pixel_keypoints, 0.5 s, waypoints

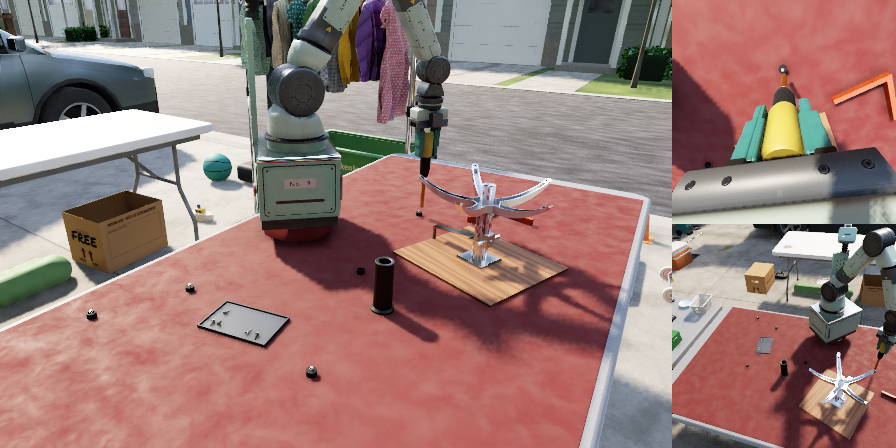R 255 -204 1365, -1 92 39, 93 -14 33, 34. Camera 548, 1 -92 -40

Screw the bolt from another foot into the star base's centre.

R592329502585393506591392498
